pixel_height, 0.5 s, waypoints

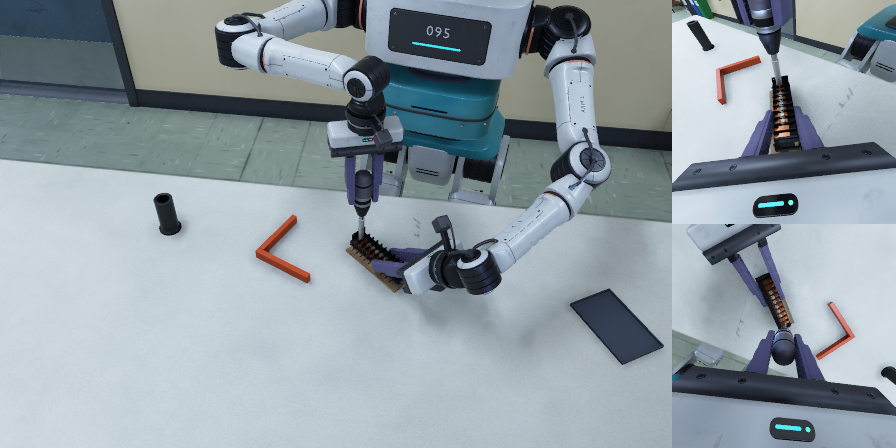R 53 806 895, 0 100 0, -99 0 -16, 35. L 104 932 839, -52 58 63, 76 0 64, 38. Base. Camera 961, 0 70 71, 100 0 0

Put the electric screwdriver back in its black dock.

R362188171500500500490 L386260028499500499490 B500500500
